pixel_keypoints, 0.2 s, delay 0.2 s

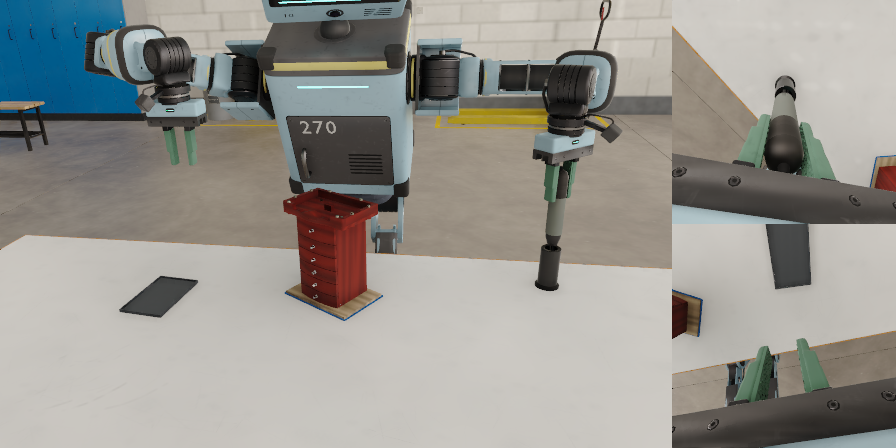R -321 -138 1153, 5 92 39, -98 -3 19, 29. L 433 -60 1068, 4 92 39, -88 22 -43, 32. Base. Camera 575, -4 -92 -38

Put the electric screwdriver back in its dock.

R339316500 L726373505711466507725460503 B500500500
